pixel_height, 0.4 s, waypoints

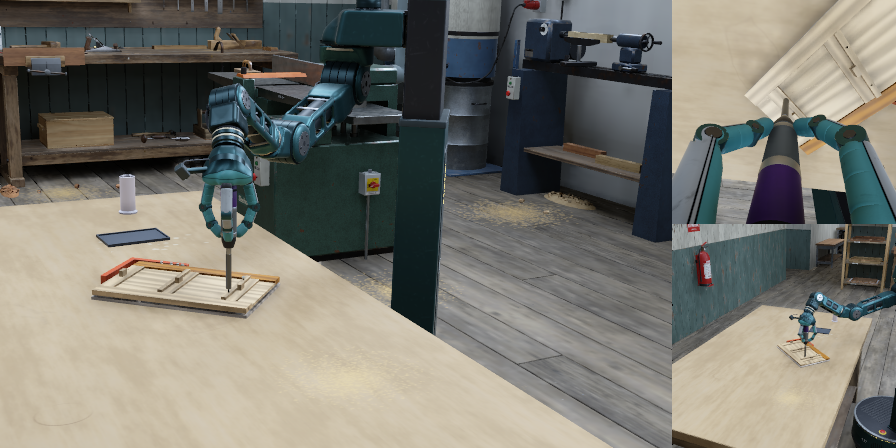R -186 450 1616, 2 100 -5, -5 5 100, 23, tips 0 -21 151, 17 10 151, -16 9 150. Base. Camera 593, 1 26 97, 100 -3 0

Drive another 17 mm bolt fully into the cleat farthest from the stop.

R228234137501500500485t502524487i476475480m516487490
